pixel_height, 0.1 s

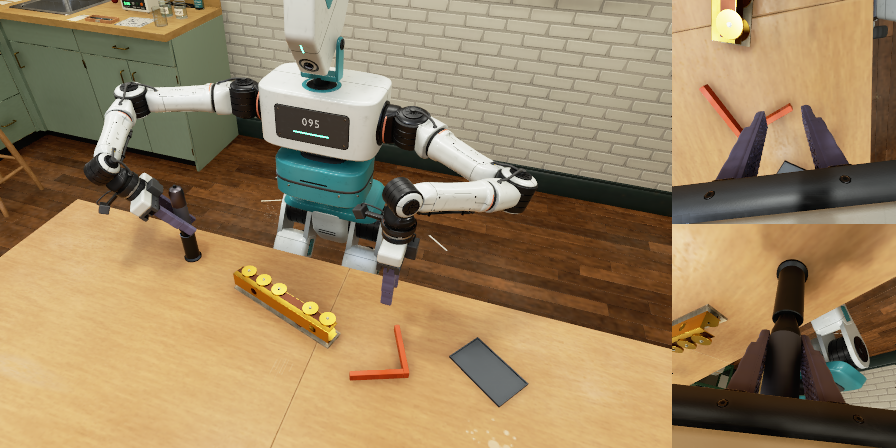R -381 777 926, 60 78 17, -28 0 96, 37. L 135 751 675, 0 100 0, 34 0 94, 45. Base. Camera 895, 1 64 77, 100 -2 0

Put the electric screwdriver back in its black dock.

R189224116500500500490 L389289144 B500500500
